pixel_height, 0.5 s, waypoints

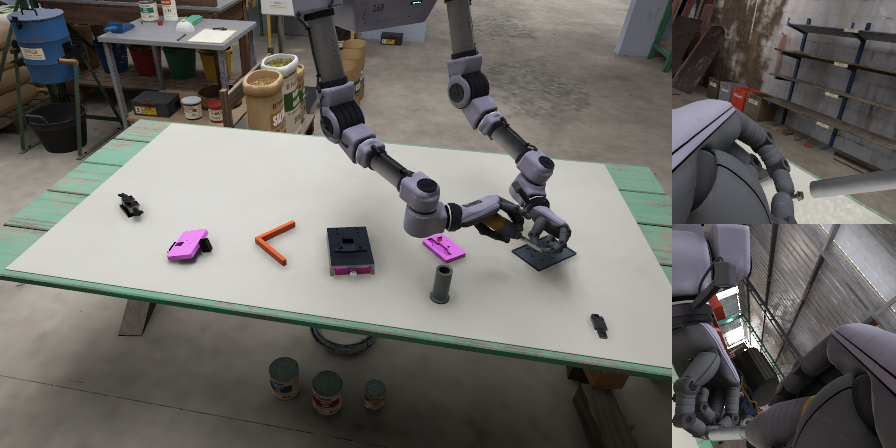R 418 657 915, 81 54 -22, 58 -71 40, 25, tips 15 21 124, 22 62 125, 5 60 125, -11 55 122, -36 83 110. L 515 736 919, -40 55 -74, -73 29 61, 0, tips 16 -41 108, 21 -52 109, 5 -45 64, -12 -42 57, -28 -39 52. Base. Camera 827, 1 58 82, 100 -1 0

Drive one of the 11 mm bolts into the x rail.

R511228172500500500485t505540485i498475488m500488494r500500500l500500500 L543253097495496500500t501497499i500504497m500500500r500501501l500501501 B500500500
